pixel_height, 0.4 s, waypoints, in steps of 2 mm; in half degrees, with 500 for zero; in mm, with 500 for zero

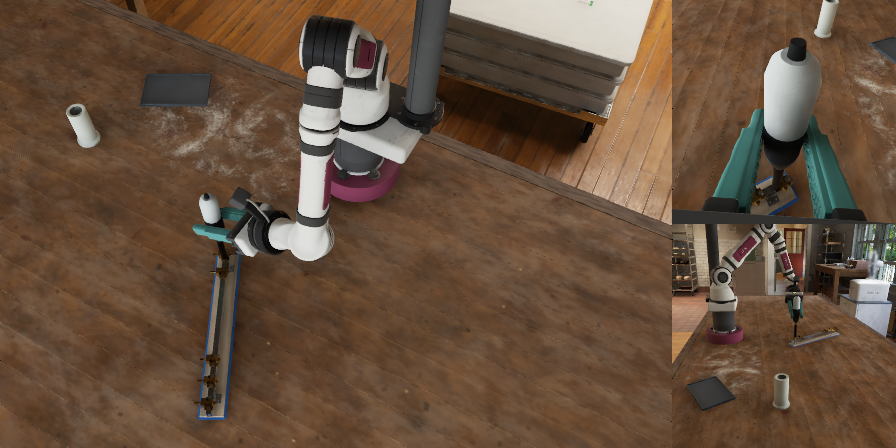R -226 945 630, -75 48 45, 51 0 86, 30. Camera 1848, -1 84 55, 100 1 0

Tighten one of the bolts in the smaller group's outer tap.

R206220451500500501470
